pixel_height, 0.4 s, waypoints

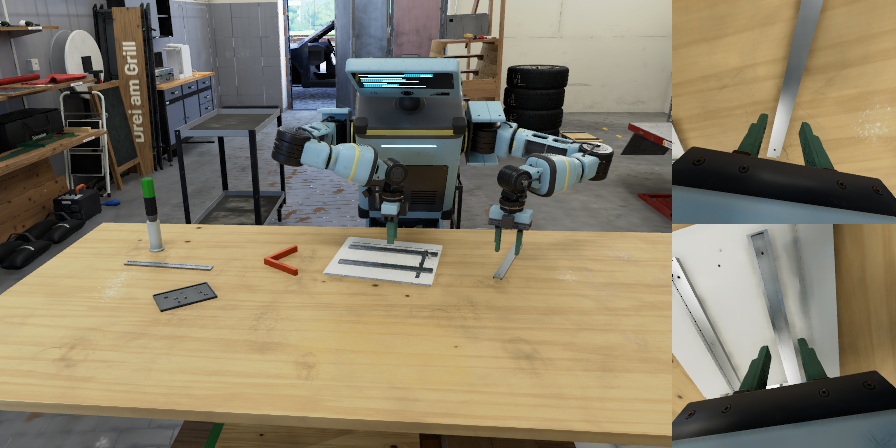R 161 625 1546, 0 100 0, 28 0 96, 38. L 484 626 1444, 0 100 0, 87 0 -49, 44. Base. Camera 681, -1 35 94, 100 2 0

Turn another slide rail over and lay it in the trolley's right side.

R391223097500500500500 L505261013500500500500 B500500500
